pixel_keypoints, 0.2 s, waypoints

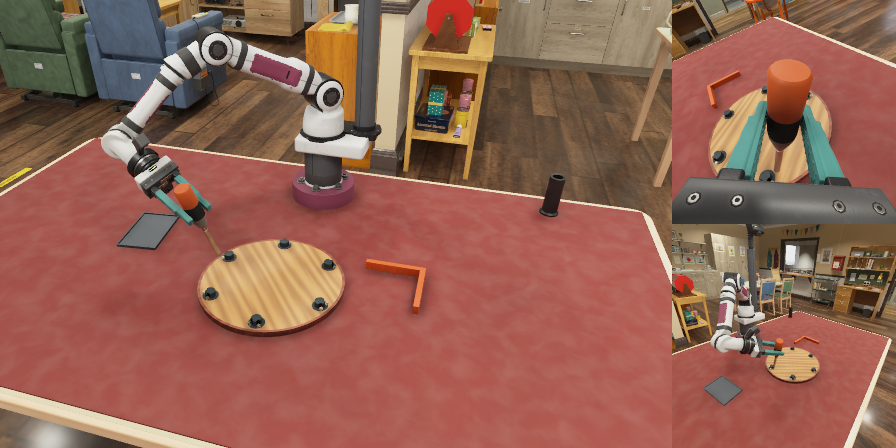R -277 -24 1052, 74 62 -27, -67 63 -40, 34. Camera 724, 1 -84 -54

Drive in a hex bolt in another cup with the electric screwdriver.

R338428475376486458354499458
